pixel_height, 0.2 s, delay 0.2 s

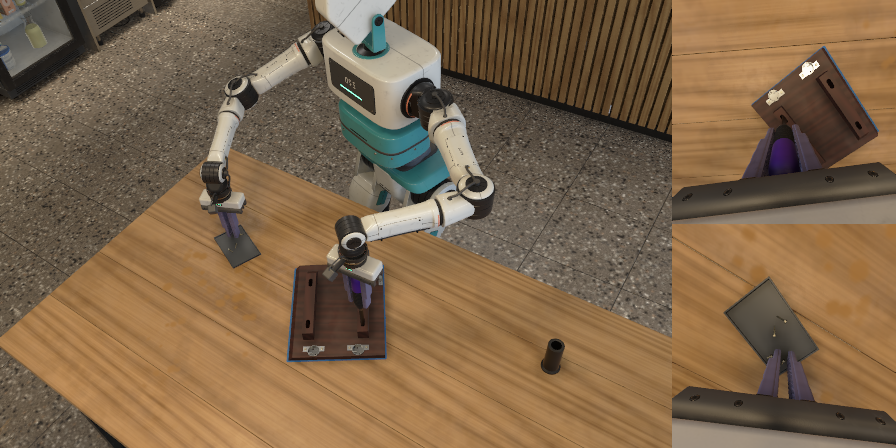R -475 1464 1335, 0 100 0, -97 0 23, 13. L -76 1323 949, 0 100 1, -86 0 52, 31. Base. Camera 1479, -8 74 67, 99 10 0

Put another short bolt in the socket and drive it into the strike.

R232232014500500500491 L358298156500500500492 B500500500
